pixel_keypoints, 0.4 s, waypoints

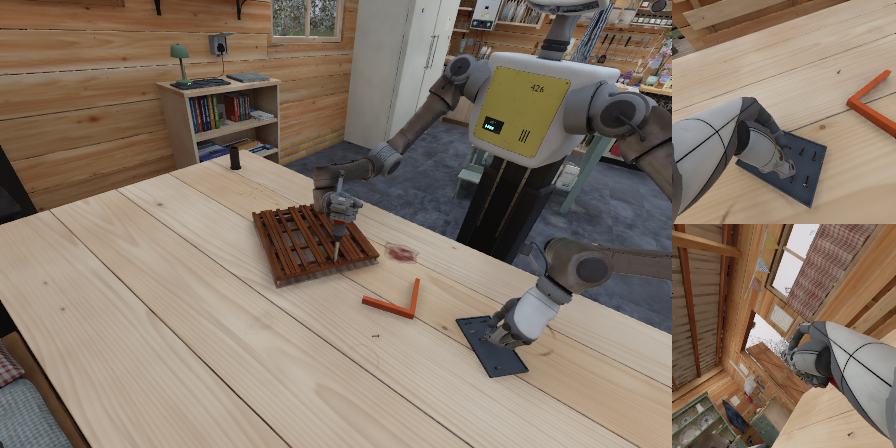R 74 -35 716, 80 23 -55, -58 4 -82, 0, tips 25 82 121, 25 85 103, 5 45 78, -12 38 72. L 353 241 699, -24 54 81, 57 -59 57, 0, tips 18 -41 122, 19 -61 123, 6 -47 80, -11 -44 71. Base. Camera 605, 9 -82 -57

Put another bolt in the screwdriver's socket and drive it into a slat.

R491465505532478508526478500t503515488i500494499m500500496r499502496 L683632494652649500645659500t500500500i500500500m500500500r500500500 B500500500
